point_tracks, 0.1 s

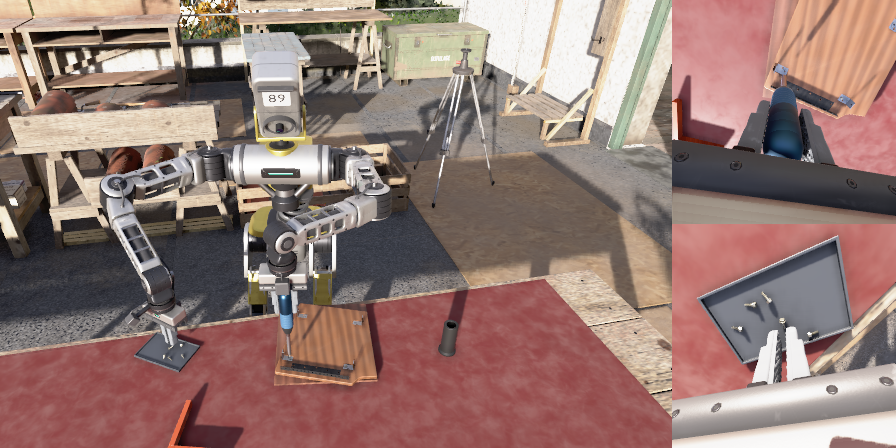R -455 318 1316, -1 84 54, -87 -27 41, 7. L -123 205 1173, 0 84 54, 100 -2 2, 32. Base. Camera 1005, 0 -85 -53
0: (162.3, 305.4, 1.251)
1: (174.1, 339.8, 1.310)
2: (166.8, 336.2, 1.321)
10: (281.8, 267.7, 1.108)
11: (295.6, 306.0, 1.173)
12: (274.3, 306.5, 1.172)
base: (0.000, 0.000, 0.000)

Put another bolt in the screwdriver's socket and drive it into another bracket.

0: (162.3, 305.3, 1.251)
1: (174.2, 339.8, 1.310)
2: (166.7, 336.0, 1.322)
10: (281.7, 267.2, 1.108)
11: (293.4, 305.7, 1.173)
12: (276.2, 306.0, 1.172)
